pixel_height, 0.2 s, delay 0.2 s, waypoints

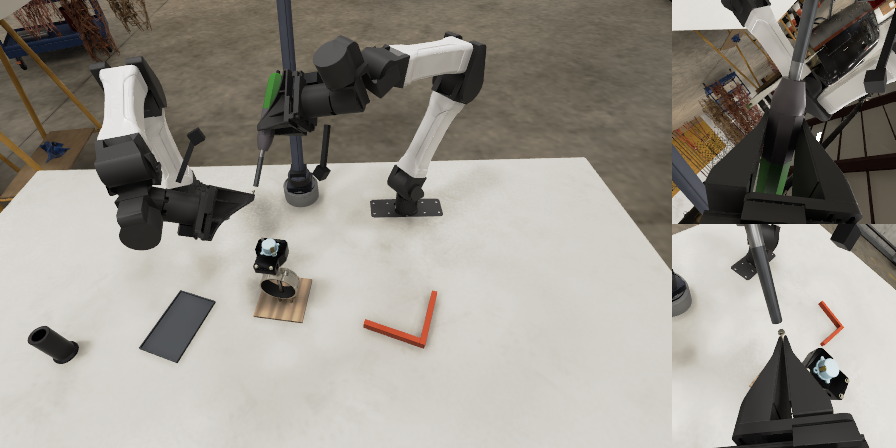R -188 468 493, 84 50 21, 49 -54 -68, 2. L -148 382 591, -92 25 29, -38 -73 -57, 30. Camera 717, -3 75 66, 100 3 0

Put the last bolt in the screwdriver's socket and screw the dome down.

R248194250501499500498 L266128335500498500490
